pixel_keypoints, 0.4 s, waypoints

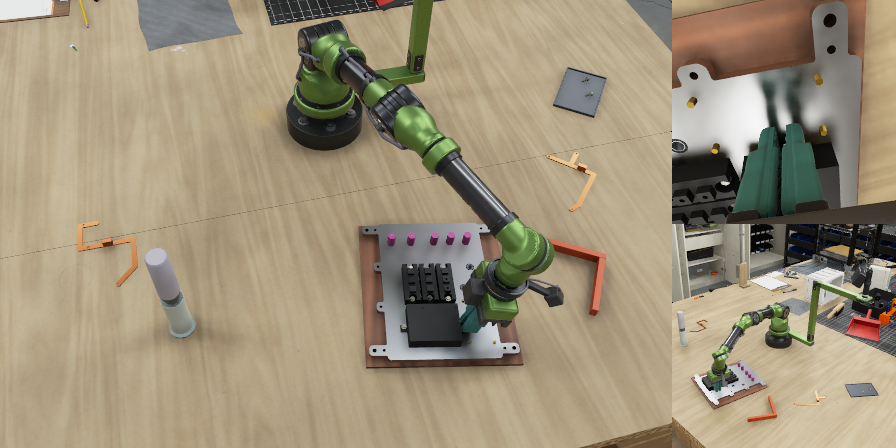R 233 170 1121, -23 60 77, 2 79 -61, 7. Camera 1033, 0 -61 -79

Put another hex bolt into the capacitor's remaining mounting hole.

R662591500631629504635661496
